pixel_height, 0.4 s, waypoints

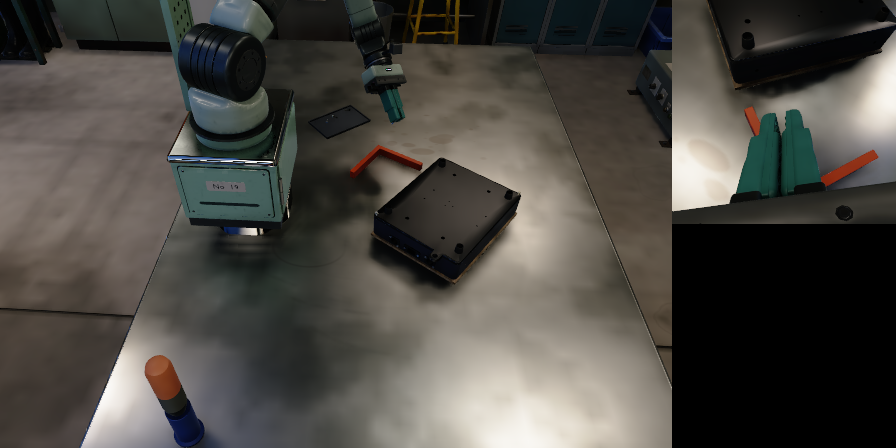R 143 702 1070, 31 62 -72, -79 -25 -56, 6. Camera 831, 0 71 71, 100 1 0

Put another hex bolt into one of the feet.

R419127129479512474499
